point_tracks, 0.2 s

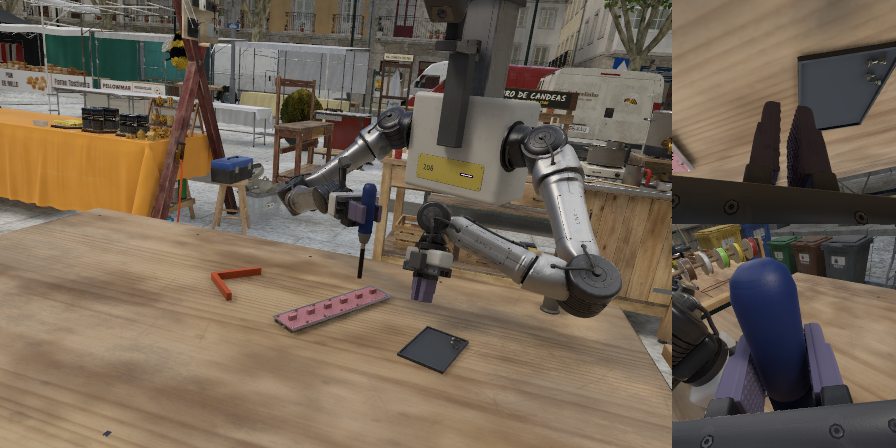R 73 -23 1044, 49 27 -83, -86 6 -50, 31. L 190 159 1045, -19 98 -6, 66 8 -75, 10. Base. Camera 501, 9 -96 -28
0: (340.5, 199.9, 1.143)
1: (377.6, 212.0, 1.057)
2: (358.2, 213.0, 1.031)
10: (430.5, 241.6, 1.052)
11: (426.5, 296.4, 1.034)
12: (415.7, 293.8, 1.056)
base: (0.000, 0.000, 0.000)

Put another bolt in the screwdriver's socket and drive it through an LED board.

0: (340.5, 199.8, 1.142)
1: (371.7, 212.2, 1.048)
2: (364.1, 212.6, 1.038)
10: (431.1, 244.5, 1.035)
11: (435.9, 300.5, 1.019)
12: (421.9, 299.3, 1.030)
